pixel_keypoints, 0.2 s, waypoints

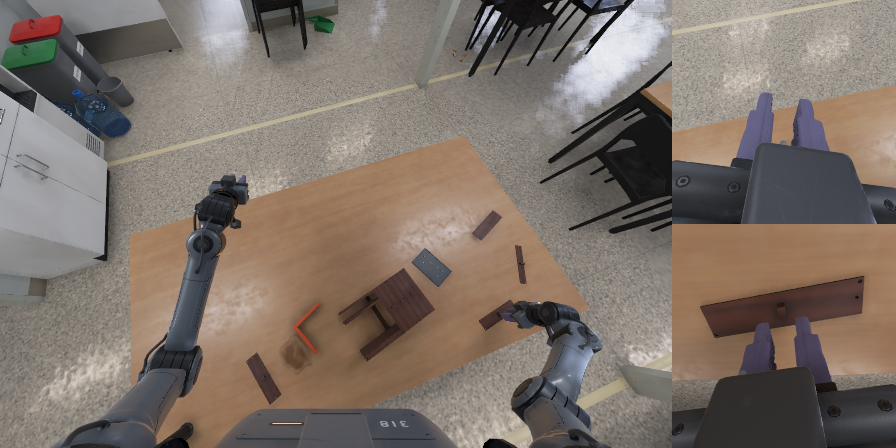R 668 351 865, 0 37 93, 88 -44 17, 22. L -316 -142 726, -11 -54 83, 99 5 16, 22. Base. Head 0 68. Camera 993, 0 -38 -93

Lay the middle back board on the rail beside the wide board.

R693634513665638511673630511 L391457499 B500499500
